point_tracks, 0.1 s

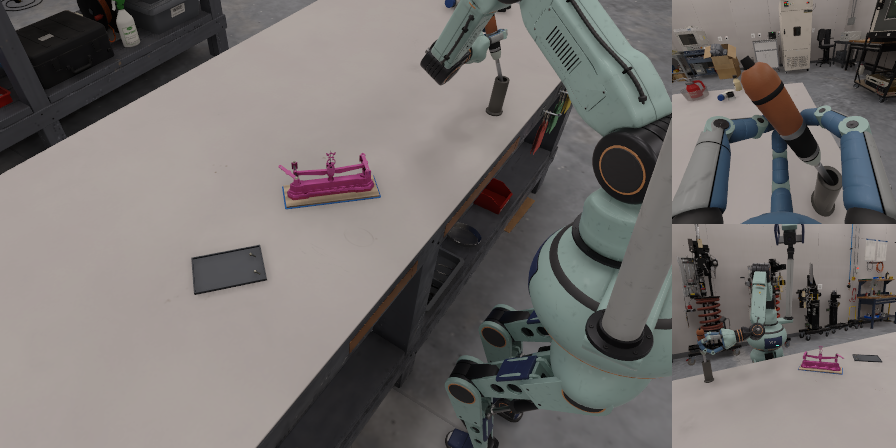R 406 -502 1334, 63 -50 59, 61 79 2, 20, tips 0 -15 141, 23 15 144, -11 0 138. Base. Camera 836, -1 -69 -73
0: (466.9, 46.4, 1.264)
1: (484.2, 26.9, 1.334)
2: (493.3, 38.9, 1.334)
3: (0.000, -0.015, 0.141)
4: (0.023, 0.015, 0.144)
5: (-0.011, 0.000, 0.138)
base: (0.000, 0.000, 0.000)

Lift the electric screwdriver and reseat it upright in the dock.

0: (466.2, 46.1, 1.264)
1: (485.3, 29.1, 1.335)
2: (490.9, 36.3, 1.335)
3: (0.000, -0.010, 0.138)
4: (-0.010, -0.006, 0.117)
5: (0.007, 0.013, 0.134)
